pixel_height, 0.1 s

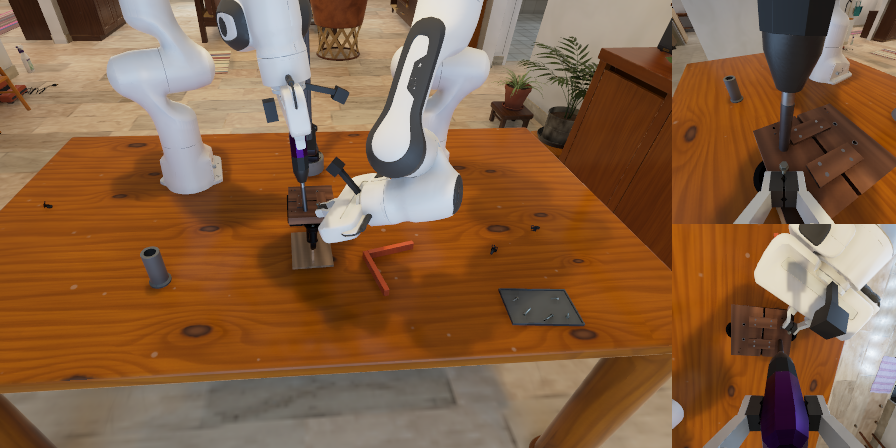R -69 353 702, 15 98 -12, 21 -15 -97, 33. L -21 505 672, -87 38 32, 35 1 94, 2. Camera 669, 1 63 78, 100 -1 0

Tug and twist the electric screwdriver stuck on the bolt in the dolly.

R298137314497500500490 L324212155500499498498
